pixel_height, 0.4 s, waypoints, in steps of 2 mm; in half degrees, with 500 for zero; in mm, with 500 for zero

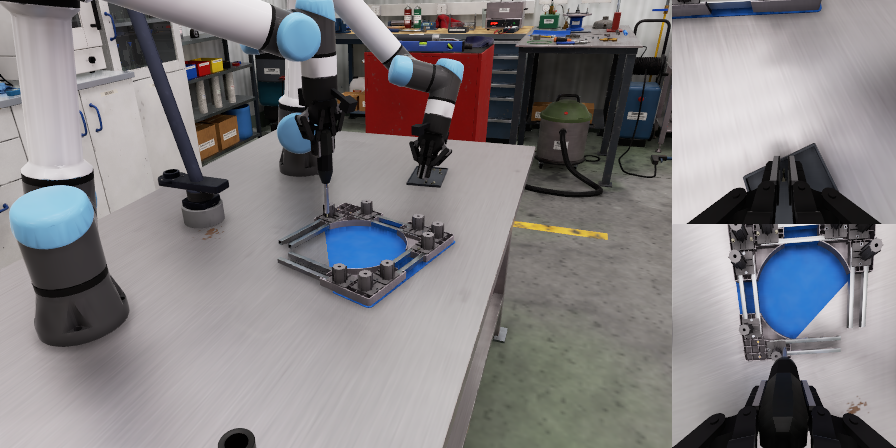R -42 322 1081, 0 100 1, -70 1 -72, 34. L 226 480 1322, -26 92 -29, -73 1 69, 8. Camera 1283, -2 43 90, 100 4 0

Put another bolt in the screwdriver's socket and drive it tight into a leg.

R322145479500500500491 L424169402500500500501
